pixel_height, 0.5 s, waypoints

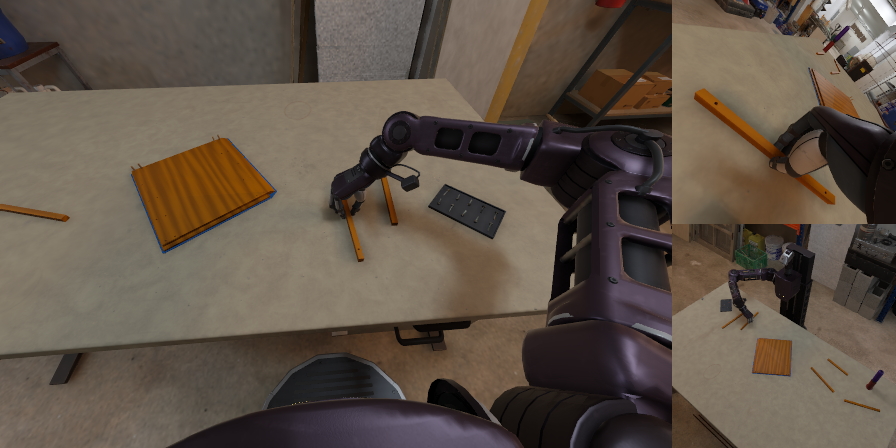R 24 394 334, 0 100 1, -98 0 -19, 8, tips 12 26 105, 18 47 106, 3 48 106, -11 47 103, -23 48 92. Base. Head -4 53. Camera 409, 0 79 61, 100 0 0

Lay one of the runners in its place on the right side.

R347202047500500500492t501506499i500499499m500497499r500499499l500495500 B500500500
